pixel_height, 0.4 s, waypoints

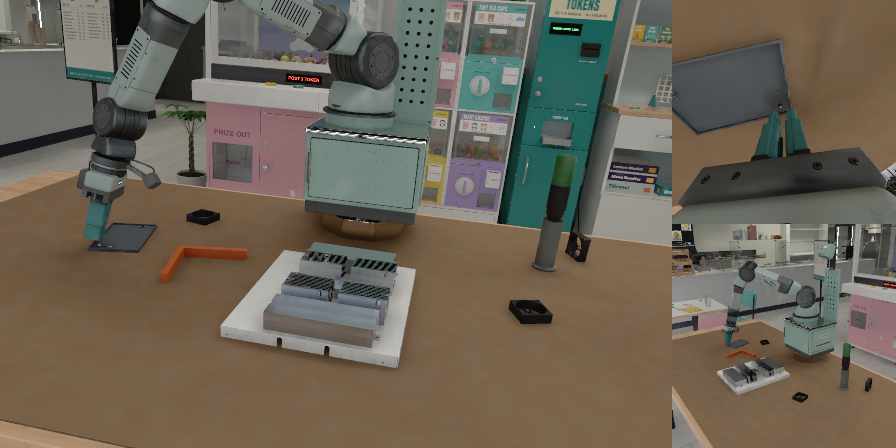R -442 393 990, -23 96 -14, 7 -12 -99, 11. Camera 428, 2 33 94, 100 -7 0

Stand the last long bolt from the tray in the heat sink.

R095237020500499500500
